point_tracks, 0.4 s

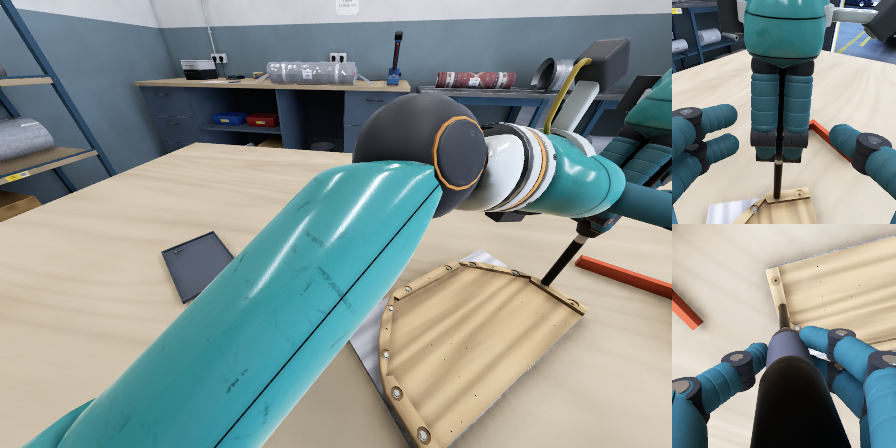R 315 -14 263, 0 81 59, -95 18 -25, 19, tips 0 -18 145, 12 19 147, -12 19 146. L 264 -42 219, 93 -2 36, 31 56 -77, 62, tips 0 40 139, 12 -39 140, -12 -39 140. Base. Head 12 36. Camera 297, 0 -81 -59
0: (701.4, 93.5, 0.192)
1: (614.1, 208.0, 0.268)
2: (592.1, 213.7, 0.258)
3: (0.000, -0.018, 0.145)
4: (0.012, 0.019, 0.147)
5: (-0.012, 0.019, 0.146)
10: (529.5, 172.4, 0.175)
11: (665.8, 199.9, 0.187)
12: (560.4, 164.6, 0.250)
13: (0.000, 0.040, 0.139)
14: (0.012, -0.039, 0.140)
15: (-0.012, -0.039, 0.140)
base: (0.000, 0.000, 0.000)
head: (0.205, 0.629)

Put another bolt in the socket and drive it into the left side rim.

0: (700.1, 95.2, 0.193)
1: (609.3, 209.9, 0.267)
2: (595.5, 213.5, 0.261)
3: (0.000, -0.003, 0.139)
4: (0.012, 0.003, 0.141)
5: (-0.012, 0.011, 0.143)
10: (552.7, 185.0, 0.201)
11: (682.7, 190.0, 0.206)
12: (589.4, 162.4, 0.262)
13: (0.000, 0.035, 0.132)
14: (0.012, -0.034, 0.133)
15: (-0.012, -0.034, 0.133)
head: (0.204, 0.629)
